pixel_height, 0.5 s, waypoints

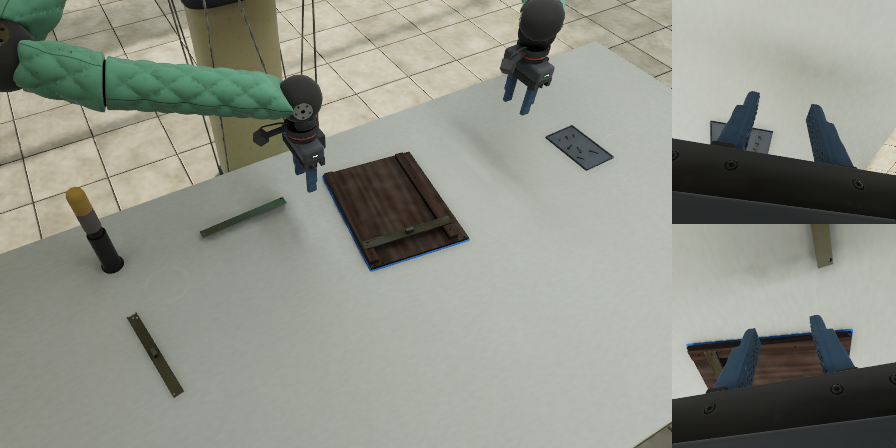R -75 836 851, 0 100 -1, -46 1 89, 51. L 412 783 1041, 0 100 0, -47 0 88, 48. Base. Camera 966, -1 76 65, 100 1 0

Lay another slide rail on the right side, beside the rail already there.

R267173116501495501504 L515102183 B500500500
